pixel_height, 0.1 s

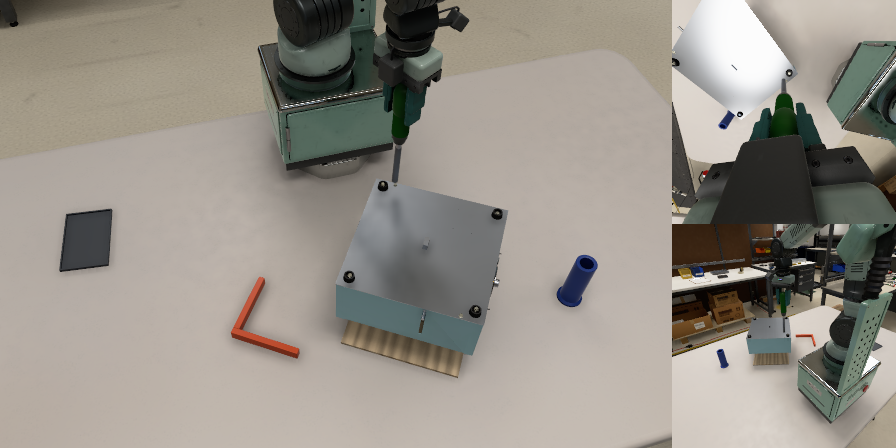R 108 694 782, 1 100 1, -68 0 73, 34. Camera 1085, 0 78 62, 100 0 0

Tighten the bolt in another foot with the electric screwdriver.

R395108390500500500466
